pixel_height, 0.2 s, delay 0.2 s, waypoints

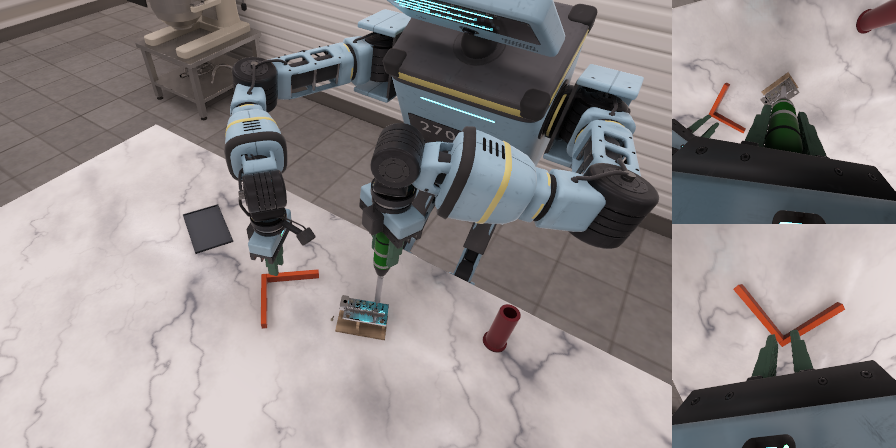R -122 712 578, 1 100 0, -27 0 -96, 19. L 92 570 496, 0 100 0, 51 0 -86, 35. Base. Camera 798, 1 71 70, 100 -1 0

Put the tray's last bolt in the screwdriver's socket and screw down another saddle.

R275264087499501499500 L385251226499500501465 B500500500
